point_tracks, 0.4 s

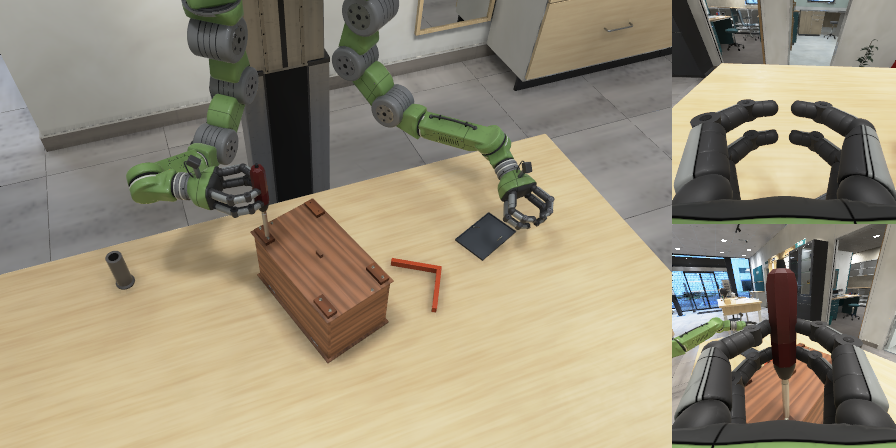R -165 -68 1210, 98 8 -17, -17 76 -63, 20, tips 18 -18 145, 18 17 145, -18 17 145, -18 -18 145. L 497 1 1420, 33 86 -39, -94 26 -22, 12, tips 18 14 131, 18 -14 130, -18 -14 131, -18 14 130. Base. Camera 1988, 0 -65 -76
0: (203.3, 186.7, 1.230)
1: (259.4, 183.9, 1.223)
2: (254.7, 197.5, 1.198)
3: (0.018, -0.018, 0.145)
4: (0.018, 0.017, 0.145)
5: (-0.018, 0.017, 0.145)
6: (-0.018, -0.018, 0.145)
10: (513.9, 183.3, 1.467)
11: (530.3, 225.2, 1.416)
12: (541.4, 221.9, 1.424)
13: (0.018, 0.014, 0.131)
14: (0.018, -0.014, 0.130)
15: (-0.018, -0.014, 0.131)
16: (-0.018, 0.014, 0.130)
base: (0.000, 0.000, 0.000)

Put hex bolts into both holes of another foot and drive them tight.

0: (202.7, 185.1, 1.228)
1: (257.9, 184.8, 1.215)
2: (255.0, 193.2, 1.200)
3: (0.018, 0.004, 0.135)
4: (0.019, -0.017, 0.126)
5: (-0.017, -0.017, 0.126)
6: (-0.017, 0.016, 0.127)
10: (514.1, 183.1, 1.467)
11: (530.5, 224.9, 1.416)
12: (541.5, 221.7, 1.423)
14: (0.018, -0.013, 0.130)
16: (-0.018, 0.013, 0.131)
